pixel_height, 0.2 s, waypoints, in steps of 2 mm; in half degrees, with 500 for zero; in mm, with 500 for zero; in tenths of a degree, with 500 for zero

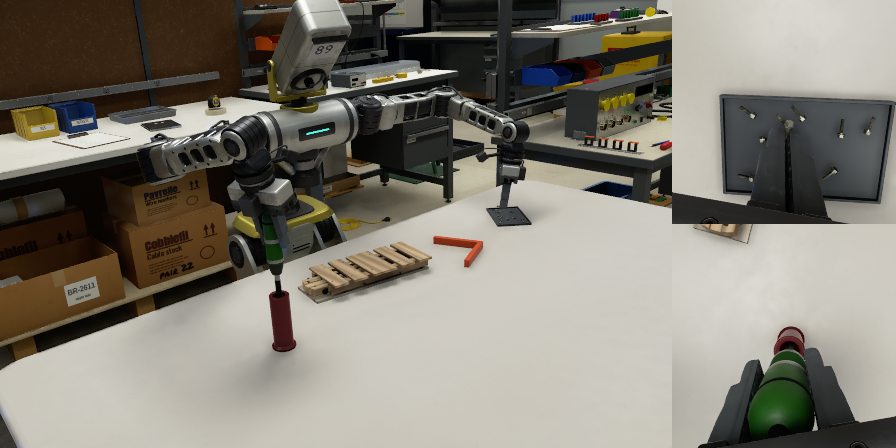R -141 413 1081, 14 97 22, 86 0 -52, 31. L 447 591 1717, -14 99 -6, 20 9 97, 2. Base. Camera 1398, -2 34 94, 100 7 0

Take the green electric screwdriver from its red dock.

R272215515500500500490 L492204406503498518498 B500500500
